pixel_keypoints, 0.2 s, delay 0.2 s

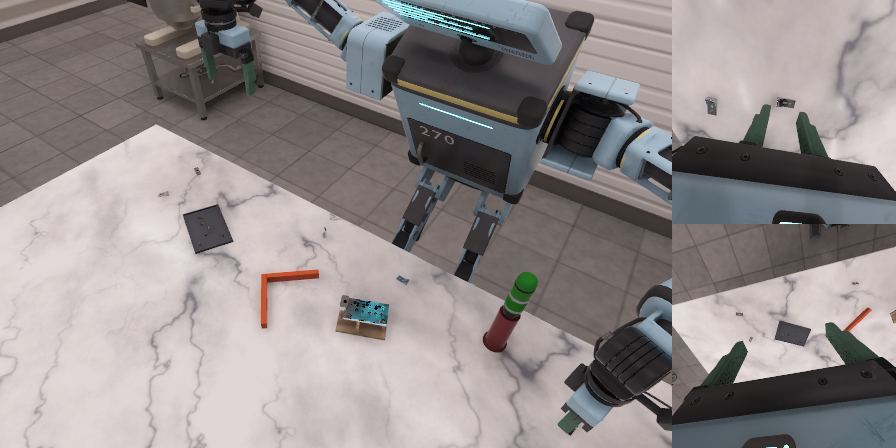R -236 -322 957, -1 70 71, 81 42 -40, 110. L 417 338 747, -1 71 71, -80 42 -43, 37. Base. Camera 798, 1 -70 -71

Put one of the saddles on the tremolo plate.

R385203500 L766745506727806504744774506
